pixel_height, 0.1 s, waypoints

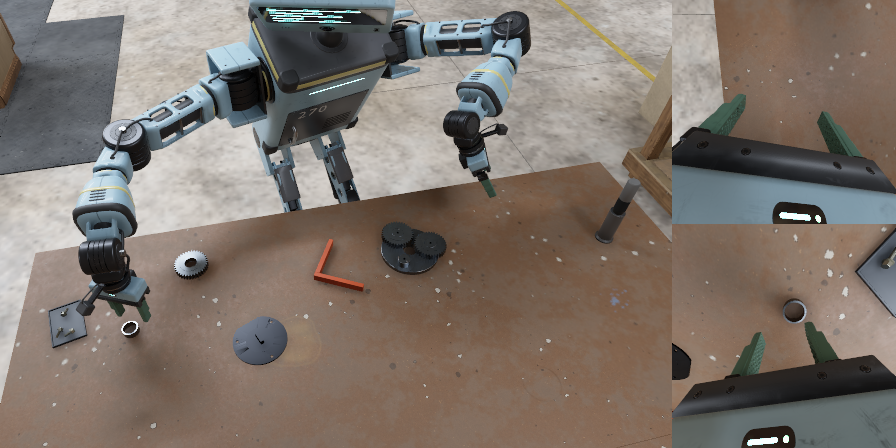R -480 1009 669, 1 100 0, -97 0 23, 57. L 419 964 1075, 51 86 -4, -7 -1 -100, 101. Base. Camera 1078, -1 73 69, 100 1 0

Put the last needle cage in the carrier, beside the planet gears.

R128315063500503500500 L488178115500500501500
